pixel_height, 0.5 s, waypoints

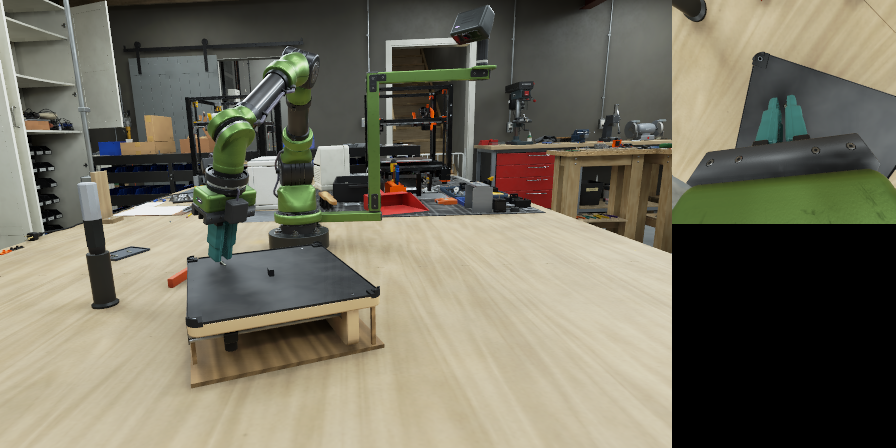R -214 195 722, -23 95 22, 69 0 72, 11. Camera 301, -1 20 98, 100 3 0

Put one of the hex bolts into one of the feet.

R227250112
